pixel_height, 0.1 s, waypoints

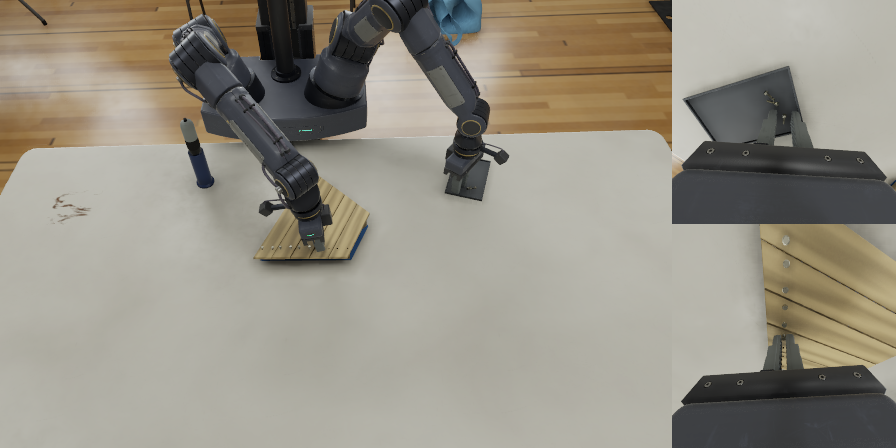R -72 961 728, 15 99 1, -9 1 100, 6. L 283 995 934, 0 100 0, -65 0 -76, 20. Base. Camera 1011, -3 77 63, 100 4 0

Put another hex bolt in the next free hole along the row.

R319243051501499500494 L457183017500501500492 B500500500
